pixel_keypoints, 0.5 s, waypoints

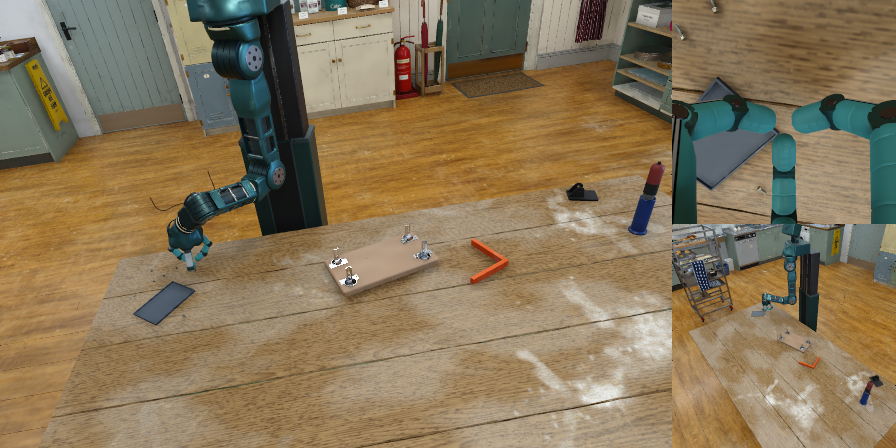R -419 114 1339, -3 74 68, 96 21 -19, 15, tips 0 -16 137, 13 8 136, -13 8 136. Base. Camera 870, -11 -82 -56

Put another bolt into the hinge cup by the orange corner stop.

R318525537322560540330571531t500500500i500500500m500500500 B500500500
